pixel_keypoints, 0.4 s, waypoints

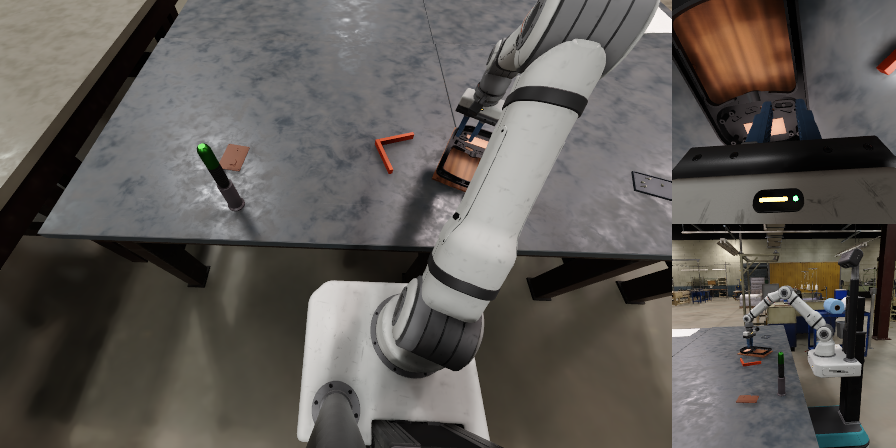R 391 -269 805, 0 48 88, -83 -49 27, 28. Base. Camera 658, 0 -48 -88

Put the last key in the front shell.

R654329553642380548629373545 B500500500
